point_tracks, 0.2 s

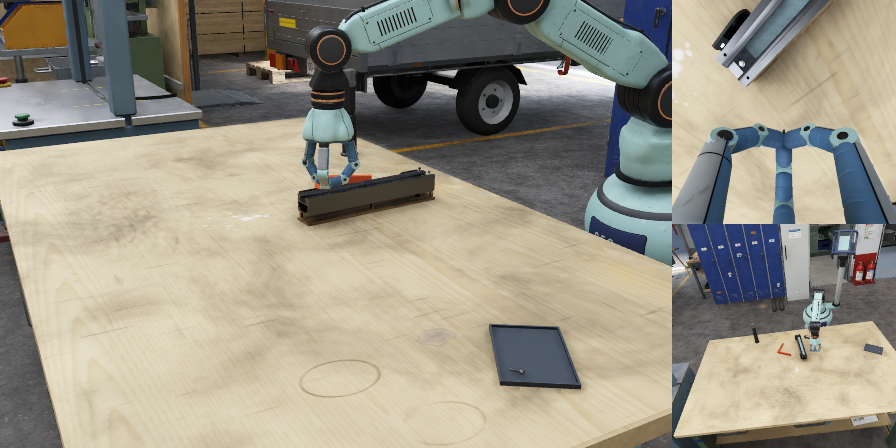R -14 -67 1333, 0 94 33, 76 22 -61, 0, tips 0 -8 132, 7 4 132, -6 4 132. Base. Camera 489, -1 -94 -34
0: (327.1, 121.9, 1.293)
1: (323.5, 185.4, 1.340)
2: (331.7, 187.4, 1.327)
3: (0.000, -0.008, 0.132)
4: (0.007, 0.004, 0.132)
5: (-0.006, 0.004, 0.132)
base: (0.000, 0.000, 0.000)

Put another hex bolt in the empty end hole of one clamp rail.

0: (317.9, 120.0, 1.324)
1: (314.1, 182.4, 1.368)
2: (323.5, 183.7, 1.360)
3: (0.000, -0.005, 0.130)
4: (0.004, 0.002, 0.130)
5: (-0.006, 0.003, 0.132)
